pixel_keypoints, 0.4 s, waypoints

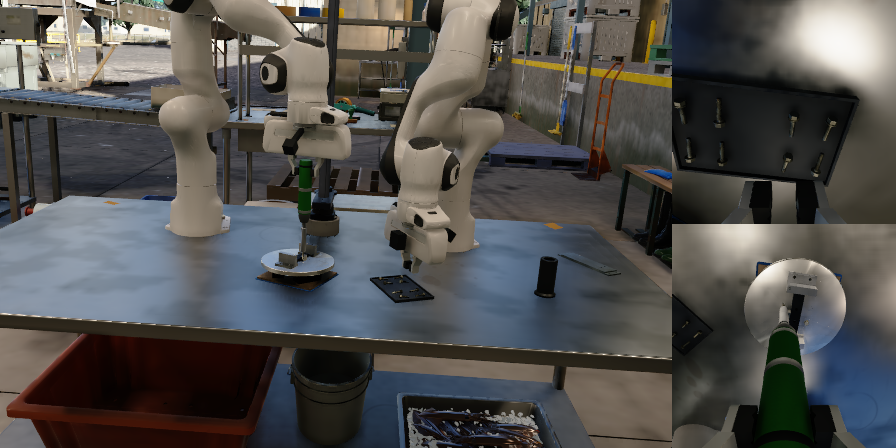R -68 -122 1493, -4 96 27, -94 -13 30, 30. L 169 93 1496, -7 96 29, 44 29 -85, 14. Camera 1309, 4 -96 -27

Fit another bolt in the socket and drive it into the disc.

R471338500473418503465417497 L576497504577576505571569502
